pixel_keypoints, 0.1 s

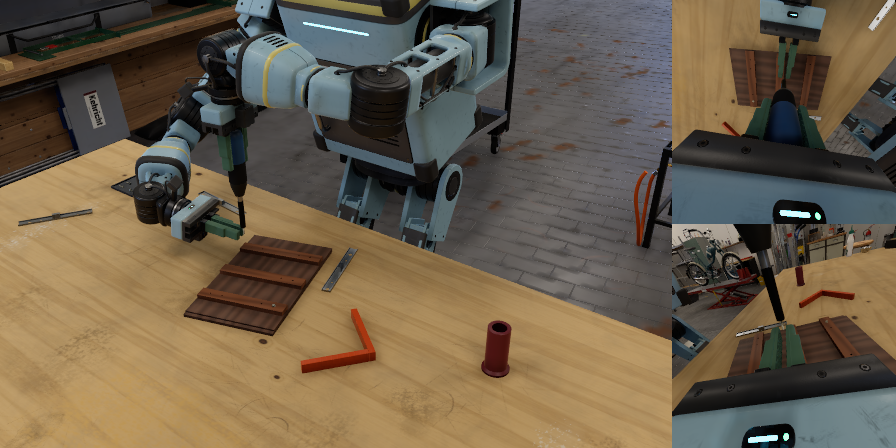R -204 16 1456, 91 29 -30, -41 46 -79, 8. L -194 -123 1369, 3 87 50, 50 -45 75, 35. Base. Camera 836, -3 -87 -50

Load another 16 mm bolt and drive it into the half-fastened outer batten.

R341478510394499513386511510 L391315499401401490394407509
